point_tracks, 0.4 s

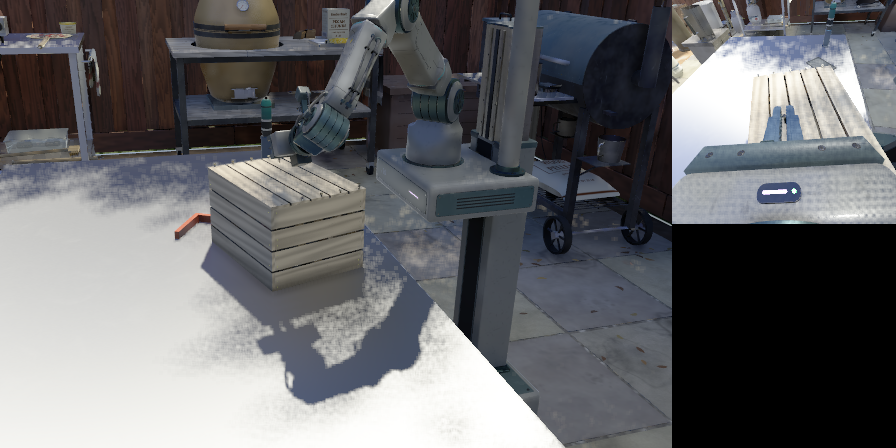R -120 -152 1427, -46 11 88, 87 -16 47, 6. Base. Camera 662, 2 -93 -37
0: (301.9, 139.1, 1.321)
1: (273.0, 152.2, 1.421)
2: (284.2, 150.9, 1.433)
base: (0.000, 0.000, 0.000)

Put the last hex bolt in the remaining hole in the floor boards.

0: (312.6, 170.4, 1.250)
1: (271.2, 173.5, 1.335)
2: (279.1, 171.4, 1.348)
